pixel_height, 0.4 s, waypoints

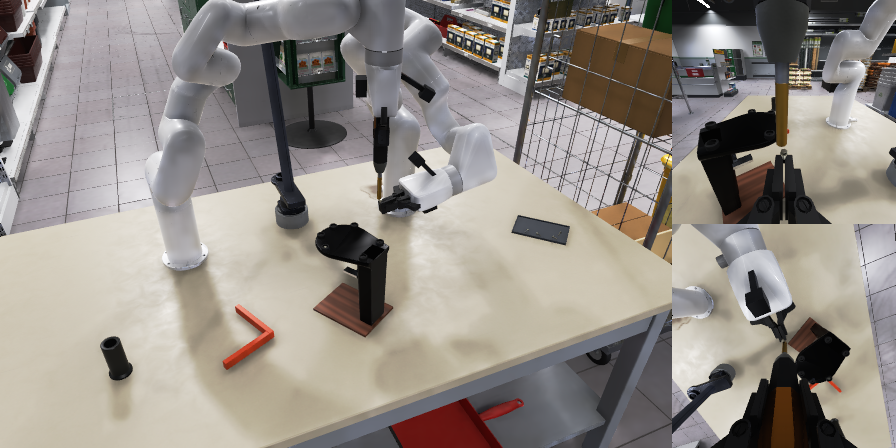R 85 445 1025, -1 100 0, 0 0 -100, 30. L 110 635 1036, -92 16 -36, -36 0 93, 2. Camera 856, -1 55 83, 100 3 0

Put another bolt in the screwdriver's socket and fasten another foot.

R380130412500500500490 L387204219495500512499
